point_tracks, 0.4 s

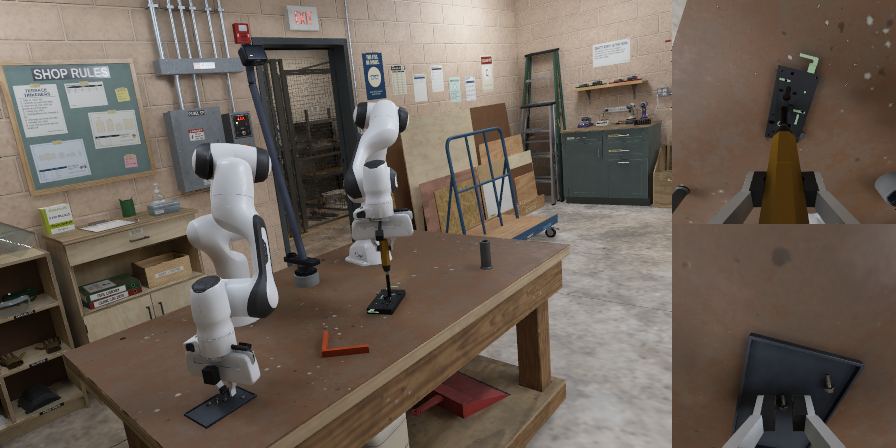R -271 410 1200, 13 97 21, 89 -2 -45, 13. L 160 77 1613, 13 97 22, -98 9 19, 28. Camera 643, -13 -97 -21
0: (217.0, 344.3, 1.174)
1: (220.5, 387.7, 1.207)
2: (231.0, 389.5, 1.192)
10: (379.1, 211.1, 1.586)
11: (376.0, 246.7, 1.618)
12: (390.3, 245.5, 1.608)

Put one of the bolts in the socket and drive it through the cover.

0: (217.1, 344.3, 1.174)
1: (220.5, 387.7, 1.207)
2: (231.0, 389.5, 1.192)
10: (378.0, 211.2, 1.587)
11: (379.3, 246.5, 1.614)
12: (385.3, 246.0, 1.610)
